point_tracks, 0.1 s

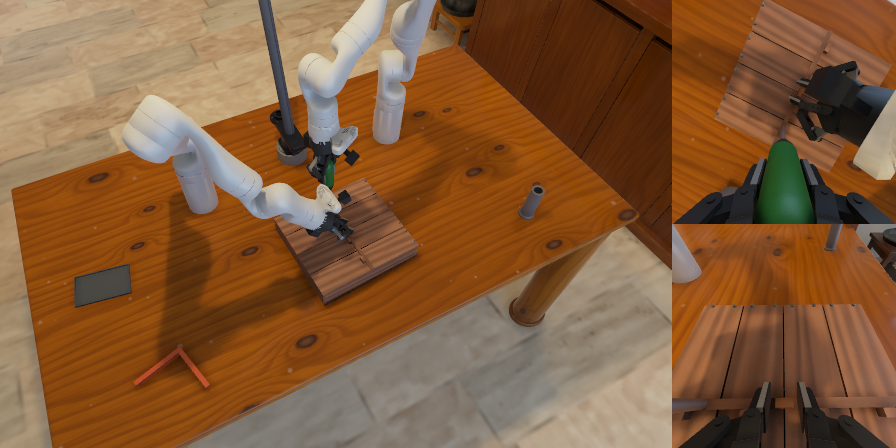R 23 4 1365, 55 18 81, 50 71 -50, 28. L -26 -139 1294, 2 58 81, -55 69 -47, 36. Camera 1966, 1 -58 -82
0: (318.4, 216.2, 1.267)
1: (338.8, 218.6, 1.377)
2: (347.5, 230.7, 1.353)
10: (323.5, 138.1, 1.196)
11: (319.3, 177.5, 1.281)
12: (331.2, 163.9, 1.307)

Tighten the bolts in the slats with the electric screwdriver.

10: (324.3, 137.8, 1.197)
11: (323.6, 172.8, 1.290)
12: (327.8, 168.0, 1.299)
